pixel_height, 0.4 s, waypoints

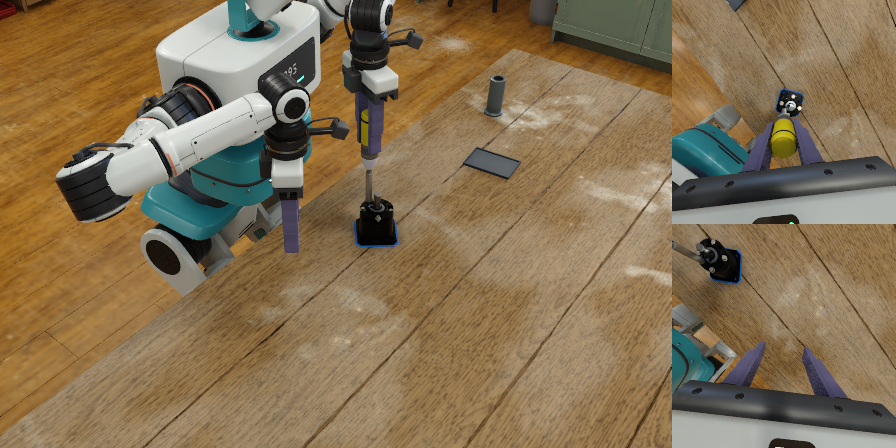R -80 805 946, 0 100 0, 4 0 -100, 70. L 60 764 1159, 2 100 0, 44 -1 -90, 34. Base. Camera 982, 0 64 77, 100 0 0

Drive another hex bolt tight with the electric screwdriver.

R291229177500500500500 L361146215500500500466 B500500500
